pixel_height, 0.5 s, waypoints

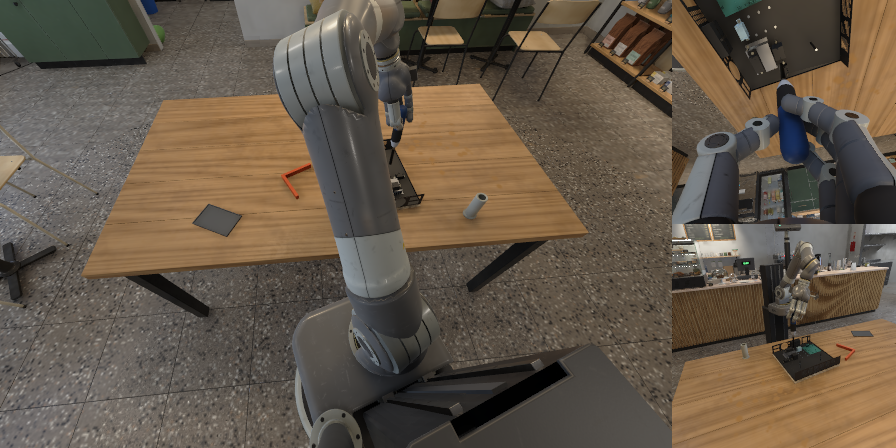R 192 485 692, 35 94 5, 16 -11 98, 25, tips 0 -16 175, 30 5 173, 0 32 180, -30 7 174. Base. Head -22 57. Camera 781, 0 84 55, 100 0 0

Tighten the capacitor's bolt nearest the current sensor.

R403128260500503502485t500518492i500500500m500468489r500499499 B500500500 E500500
